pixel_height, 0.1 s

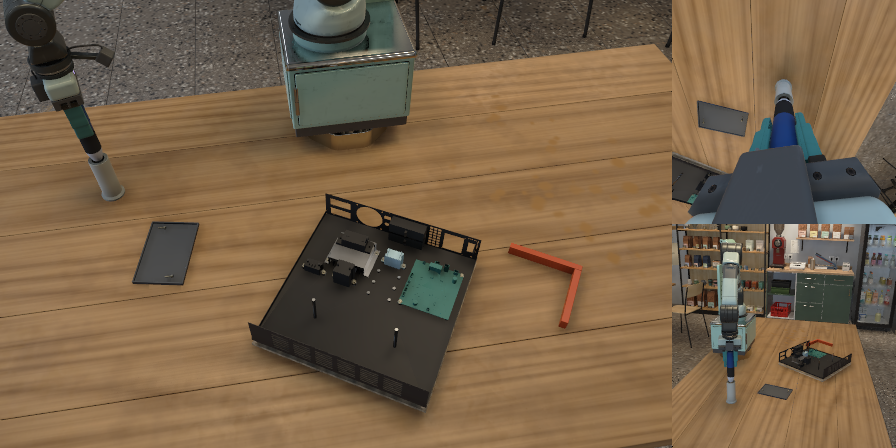R -492 703 845, 1 100 1, -41 0 91, 32. Camera 892, -2 76 64, 100 2 0

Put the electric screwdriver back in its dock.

R083127180500500500469
